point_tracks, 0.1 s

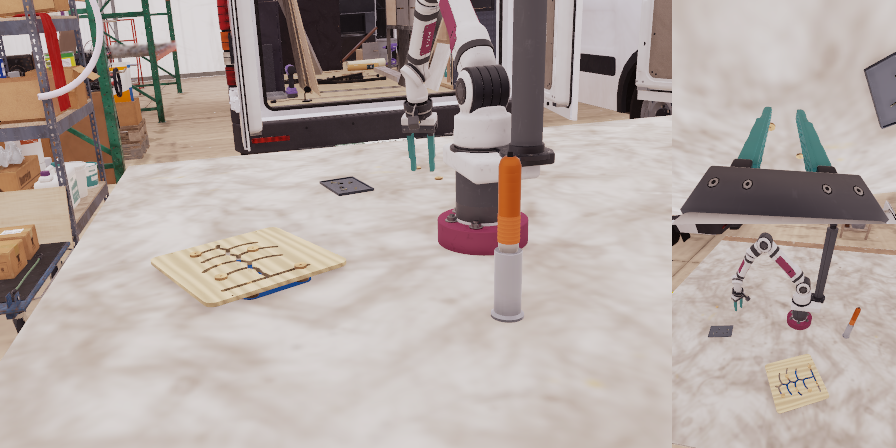R 220 -147 1673, 14 85 50, -93 -6 35, 36. Camera 443, -6 -95 -31
0: (418.4, 120.7, 1.612)
1: (432.8, 165.2, 1.663)
2: (411.2, 164.6, 1.682)

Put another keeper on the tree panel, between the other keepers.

0: (425.2, 122.4, 1.637)
1: (440.8, 164.5, 1.693)
2: (419.9, 163.6, 1.716)
